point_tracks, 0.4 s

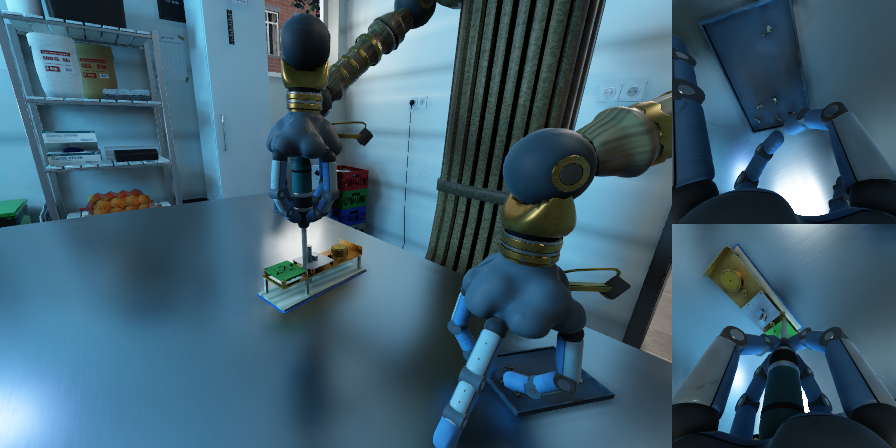R -62 -20 582, -5 95 31, -61 22 -76, 21, tips 0 -21 175, 21 0 174, 0 20 175, -20 -1 174. L 220 208 417, -1 95 32, 67 24 -70, 8, tips 0 14 163, 144 0 160, 0 -14 163, -146 0 157. Base. Camera 345, 1 -95 -32
0: (302.9, 146.9, 0.545)
1: (309.2, 210.2, 0.598)
2: (294.2, 214.5, 0.567)
3: (0.000, -0.021, 0.175)
4: (0.021, 0.000, 0.174)
5: (0.000, 0.020, 0.175)
6: (-0.020, -0.001, 0.174)
10: (515.9, 300.1, 0.379)
11: (509.4, 383.8, 0.407)
12: (487.9, 371.5, 0.427)
13: (0.000, 0.014, 0.163)
14: (0.144, 0.000, 0.160)
15: (0.000, -0.014, 0.163)
16: (-0.146, 0.000, 0.157)
base: (0.000, 0.000, 0.000)

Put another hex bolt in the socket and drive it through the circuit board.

0: (303.2, 149.8, 0.546)
1: (306.7, 213.4, 0.594)
2: (297.3, 216.1, 0.575)
3: (0.001, 0.001, 0.160)
4: (-0.008, -0.001, 0.154)
5: (0.001, -0.009, 0.155)
6: (0.010, -0.001, 0.154)
10: (515.8, 300.1, 0.379)
11: (509.3, 383.7, 0.407)
12: (488.0, 371.6, 0.427)
14: (0.147, 0.000, 0.157)
15: (0.000, -0.013, 0.163)
